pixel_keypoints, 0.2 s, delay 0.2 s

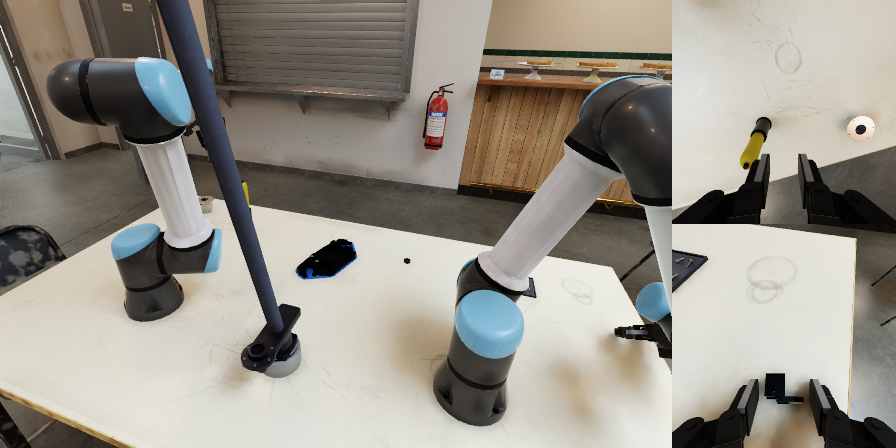R 743 272 889, 3 28 96, 100 3 -4, 46. L -417 -236 1215, -1 87 49, -79 -30 53, 26. Camera 682, 1 -88 -48

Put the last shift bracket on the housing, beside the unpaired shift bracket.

R836661501783660501805661501 L372342500
